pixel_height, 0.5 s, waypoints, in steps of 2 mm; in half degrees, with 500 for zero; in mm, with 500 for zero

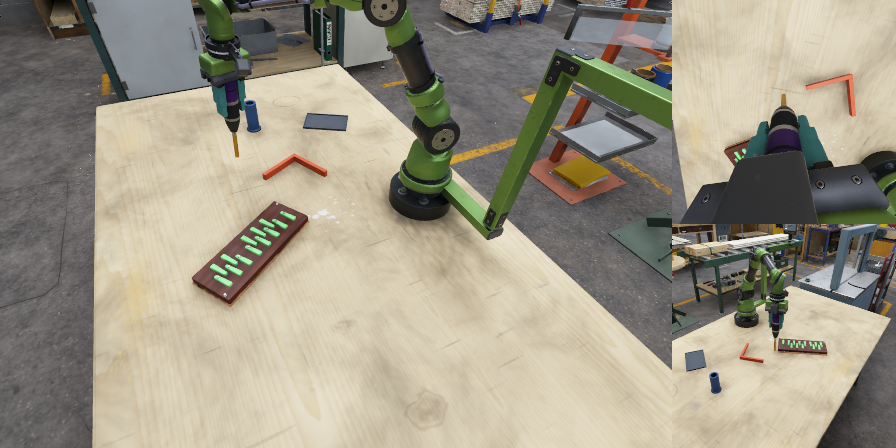R -239 419 780, -9 100 4, 70 4 71, 37. Camera 1430, 1 72 70, 100 -1 0

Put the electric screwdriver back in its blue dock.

R241068507503514505490
